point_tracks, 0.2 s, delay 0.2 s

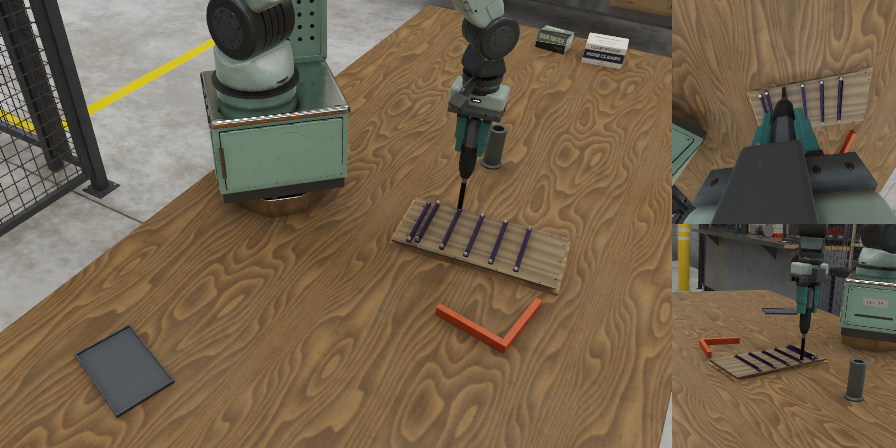R 252 -148 1163, 0 75 66, 91 27 -31, 30. Camera 809, 1 -76 -65
0: (479.5, 86.5, 1.084)
1: (456.8, 140.9, 1.171)
2: (482.9, 147.1, 1.155)

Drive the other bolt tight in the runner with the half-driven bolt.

0: (479.5, 86.4, 1.084)
1: (464.6, 142.7, 1.166)
2: (475.0, 145.2, 1.160)
